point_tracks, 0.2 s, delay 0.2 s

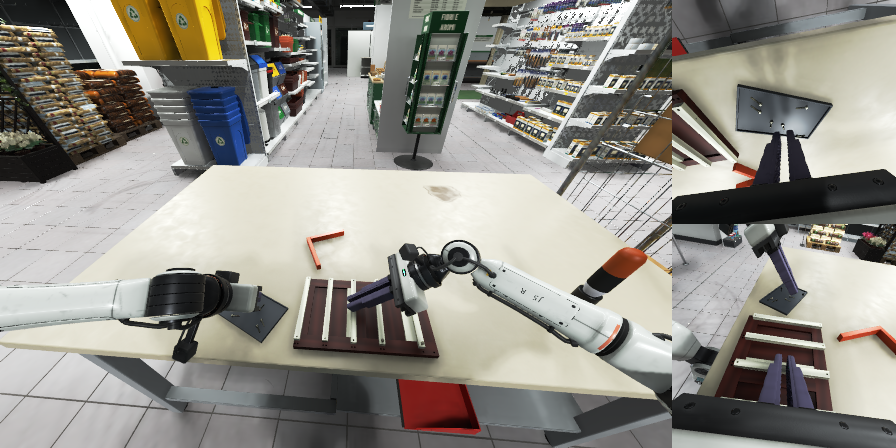R 43 189 540, -75 49 45, 6 -62 79, 9. L -205 179 557, 5 31 95, -100 -6 7, 11. Base. Head 4 38. Camera 519, 0 -79 -61
0: (396.3, 283.2, 0.487)
1: (352.8, 307.3, 0.529)
2: (352.8, 296.6, 0.552)
10: (227.5, 295.0, 0.443)
11: (245.8, 294.9, 0.558)
12: (258.0, 296.0, 0.555)
base: (0.000, 0.000, 0.000)
head: (0.069, 0.662)

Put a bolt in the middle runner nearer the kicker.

0: (396.1, 284.0, 0.488)
1: (353.0, 308.3, 0.530)
2: (353.0, 297.4, 0.553)
10: (228.3, 296.2, 0.446)
11: (246.3, 296.1, 0.561)
12: (258.4, 297.0, 0.559)
